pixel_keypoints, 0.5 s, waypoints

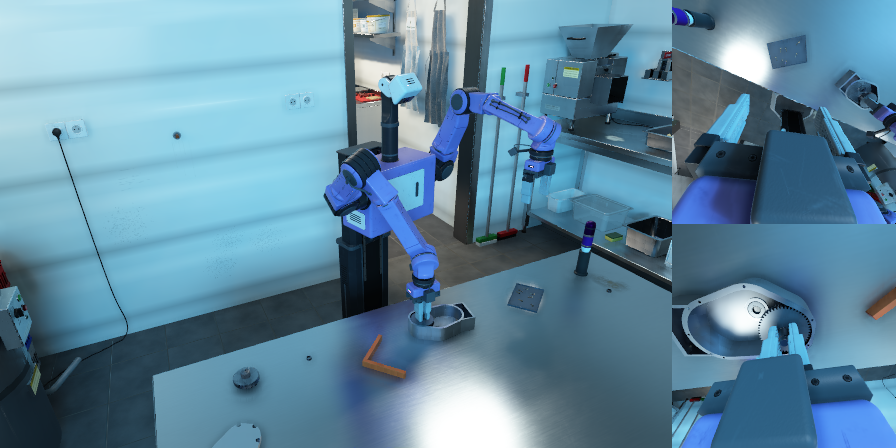R 277 292 1457, 6 90 43, -92 21 -32, 15. L 644 -94 1473, 5 90 42, -79 29 -54, 94. Base. Camera 964, -5 -90 -43

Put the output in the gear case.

R585587501586632502583637500 L702402500
